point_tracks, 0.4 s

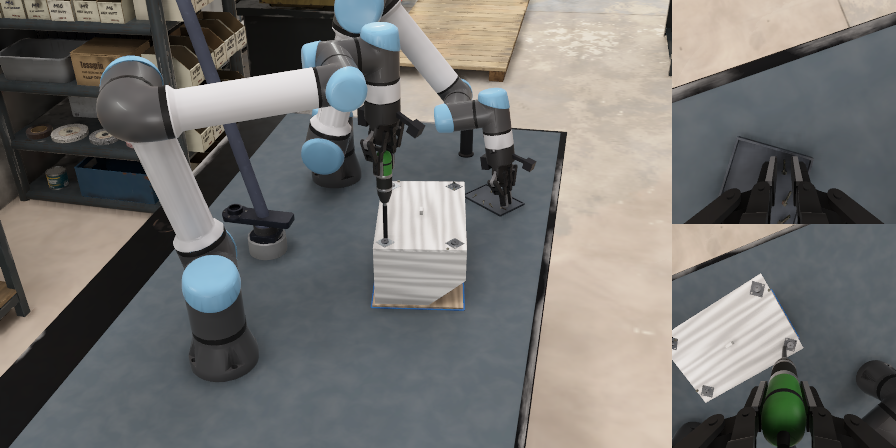R 102 -132 1697, 5 85 52, -60 45 -66, 35. L 461 -74 2154, 19 91 38, -61 41 -67, 15. Camera 1143, -6 -85 -53
0: (381.4, 109.7, 1.634)
1: (389.9, 156.5, 1.715)
2: (375.5, 166.6, 1.678)
10: (499.5, 154.4, 2.108)
11: (501.5, 198.3, 2.142)
12: (507.5, 193.3, 2.166)

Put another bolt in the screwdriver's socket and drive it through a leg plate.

0: (381.2, 111.7, 1.635)
1: (388.6, 159.1, 1.714)
2: (376.8, 167.5, 1.684)
10: (499.4, 158.6, 2.113)
11: (501.8, 202.2, 2.147)
12: (507.3, 197.4, 2.170)
